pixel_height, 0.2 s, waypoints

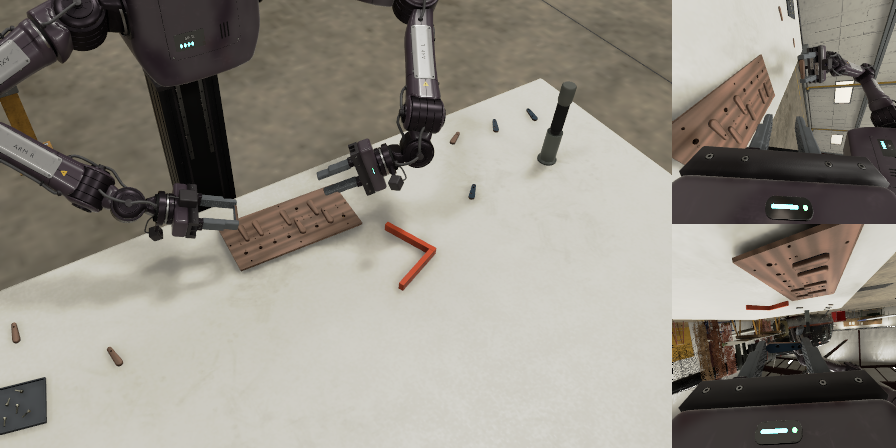R -218 1015 961, 94 30 17, -18 -2 98, 50. L -22 1010 1051, -93 32 -16, -35 -92 16, 32. Base. Camera 1148, 0 74 68, 100 0 0

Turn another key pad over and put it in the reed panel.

R251202143503500480490 L309187147513495532500
